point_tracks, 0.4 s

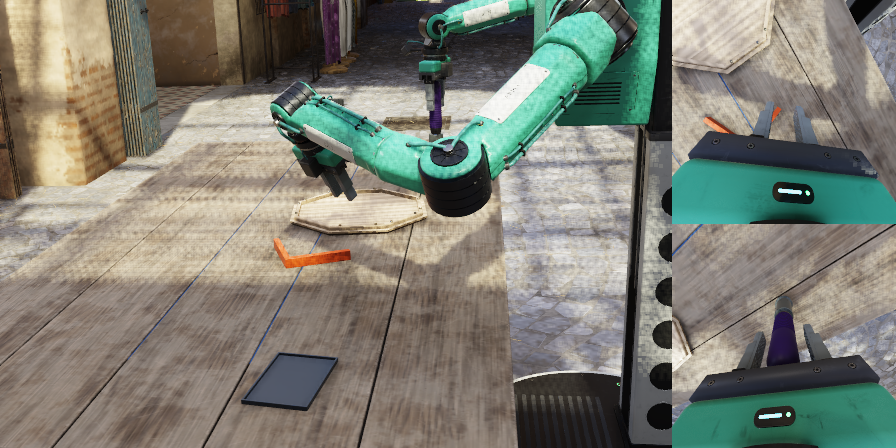R 271 -327 2306, 5 95 31, 49 -29 82, 56. L 14 -63 1639, 42 71 57, 66 20 -72, 30. Base. Camera 589, -5 -95 -31
0: (433.9, 58.7, 2.269)
1: (428.8, 105.6, 2.275)
2: (439.9, 100.7, 2.338)
10: (315.9, 143.6, 1.570)
11: (351.2, 192.9, 1.621)
12: (333.9, 188.5, 1.657)
base: (0.000, 0.000, 0.000)

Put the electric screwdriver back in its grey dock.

0: (433.1, 35.8, 2.253)
1: (428.0, 83.2, 2.259)
2: (439.2, 78.8, 2.322)
10: (315.9, 143.6, 1.570)
11: (351.2, 192.9, 1.620)
12: (333.9, 188.5, 1.657)
